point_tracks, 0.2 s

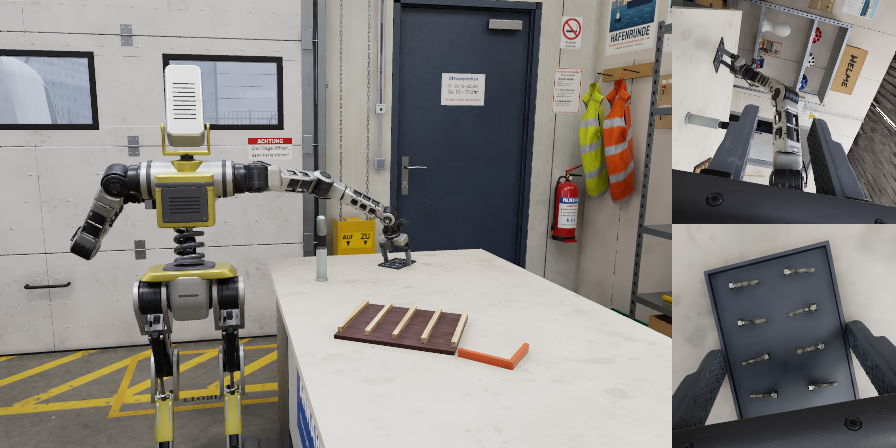R 248 148 2175, 22 86 46, 81 10 -58, 96. L -630 -119 2133, 98 -3 18, 0 -98 -17, 40. Base. Camera 1301, 0 -98 -17
0: (391.3, 234.4, 2.120)
1: (384.1, 257.6, 2.209)
2: (409.2, 261.7, 2.142)
10: (144.3, 193.6, 2.111)
11: (175.6, 185.4, 2.128)
12: (176.4, 200.5, 2.139)
base: (0.000, 0.000, 0.000)

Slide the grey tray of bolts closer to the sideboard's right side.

0: (391.3, 234.6, 2.120)
1: (385.1, 257.9, 2.206)
2: (408.1, 261.7, 2.145)
10: (144.4, 193.6, 2.111)
11: (175.7, 185.4, 2.128)
12: (176.5, 200.5, 2.139)
